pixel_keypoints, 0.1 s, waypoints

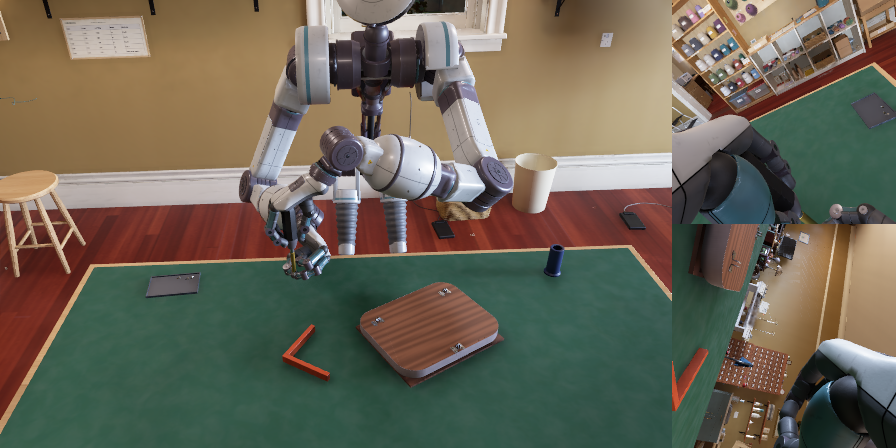R -108 132 1417, -53 61 -59, 78 7 -62, 0, tips 25 50 133, 28 65 135, 9 54 83. L -106 28 1355, 0 85 52, 95 -16 27, 23, tips 22 -38 153, 34 -81 154, 9 -81 154. Base. Camera 1795, -3 -85 -53

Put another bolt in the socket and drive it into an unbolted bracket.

R482532499454576499459577500t501503499i501498499m500500500 L453453501461516499450519503t503474491i498514496m499513495 B500500500
